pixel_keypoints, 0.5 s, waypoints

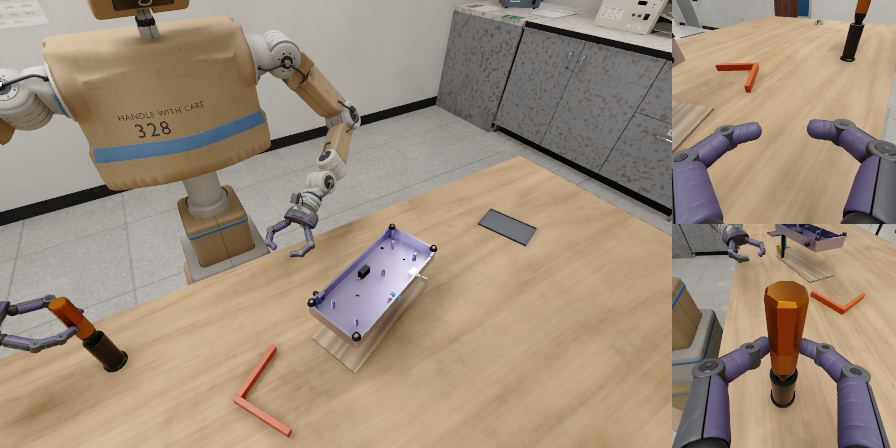R -496 183 624, 86 9 51, 34 65 -69, 22, tips 0 -19 145, 0 19 146. L -138 75 845, -41 81 -42, -90 -28 33, 40, tips 0 29 130, 0 -28 130. Base. Camera 717, -2 -74 -68

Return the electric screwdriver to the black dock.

R154655514241640505238658521t500527487i500461478 L466486500434536502456549498i500500500 B500499500
